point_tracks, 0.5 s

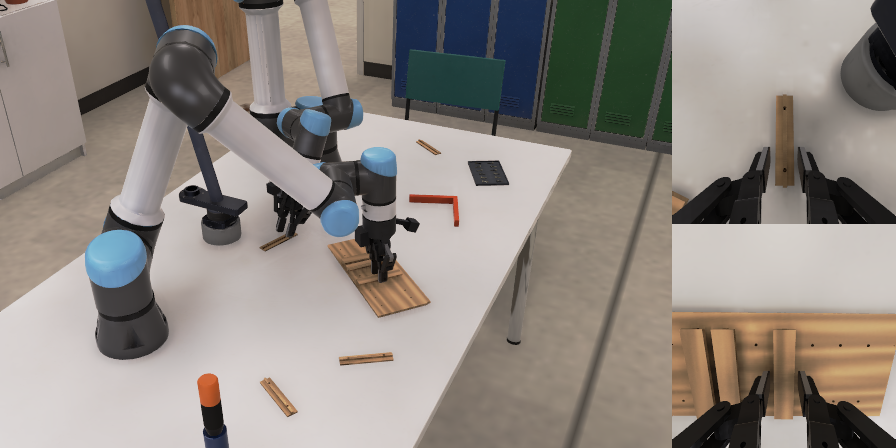R 100 103 1704, 3 85 52, 37 47 -80, 31. L -126 3 1878, -28 93 24, -70 -37 62, 30. Camera 1013, -2 -85 -52
0: (378.2, 223.5, 1.642)
1: (373.7, 262.0, 1.724)
2: (383.0, 273.4, 1.684)
10: (298.1, 180.1, 1.849)
11: (279.1, 220.7, 1.894)
12: (292.0, 228.0, 1.862)

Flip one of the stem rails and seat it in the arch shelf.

0: (378.3, 223.6, 1.642)
1: (373.7, 262.1, 1.725)
2: (383.0, 273.5, 1.684)
10: (296.6, 183.7, 1.852)
11: (279.0, 224.2, 1.900)
12: (291.8, 231.5, 1.868)
